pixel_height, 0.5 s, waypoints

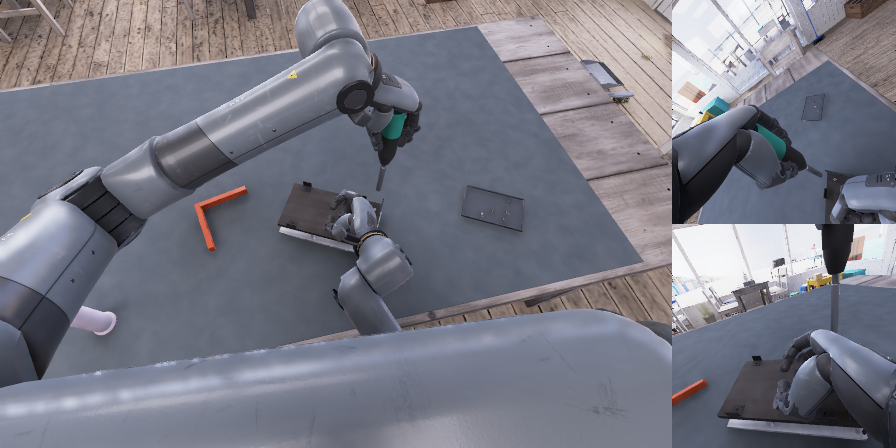R -12 602 333, -67 66 33, 44 0 90, 3, tips 17 32 108, 25 60 109, 6 44 75, -13 41 67. L 94 425 384, 0 100 -1, -92 -1 -38, 25, tips 17 -26 123, 25 -68 125, 6 -68 124, -14 -61 121. Base. Camera 689, 0 89 45, 100 0 0

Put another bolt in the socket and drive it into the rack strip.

R406226101481558479500t500500500i499500500m500500500r500501500 L388139266500500500485t505461482i498524491m500515494r500500500 B500500500
